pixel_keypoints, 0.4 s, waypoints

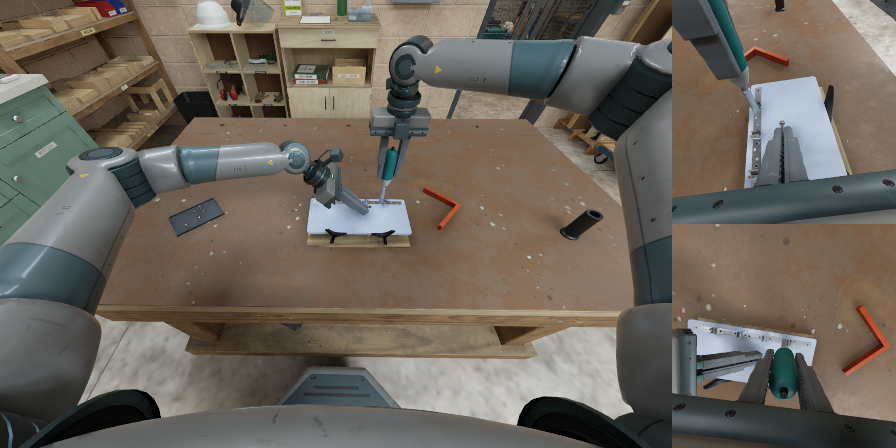R 144 -145 634, -1 64 77, 100 1 0, 32. L 83 -45 685, 72 45 53, -1 77 -64, 3. Base. Camera 559, 0 -64 -77

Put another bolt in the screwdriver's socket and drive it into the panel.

R561349475548413479556413479 L498447505526481510526475501 B500500500
